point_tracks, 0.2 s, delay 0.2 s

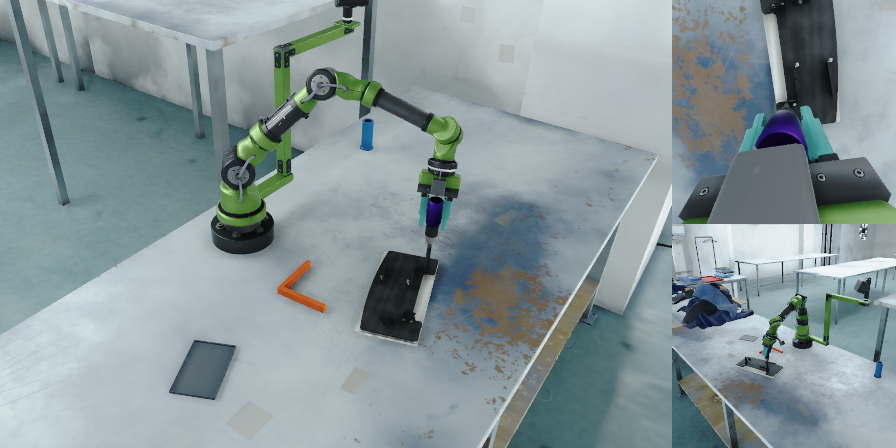R 233 -4 1506, -11 95 29, -97 -17 18, 42. Camera 1005, 3 -82 -56
0: (439.9, 172.9, 1.471)
1: (444.7, 223.7, 1.500)
2: (419.1, 219.4, 1.511)

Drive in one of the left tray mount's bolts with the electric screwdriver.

0: (439.9, 172.9, 1.471)
1: (442.7, 223.3, 1.501)
2: (421.2, 219.7, 1.511)
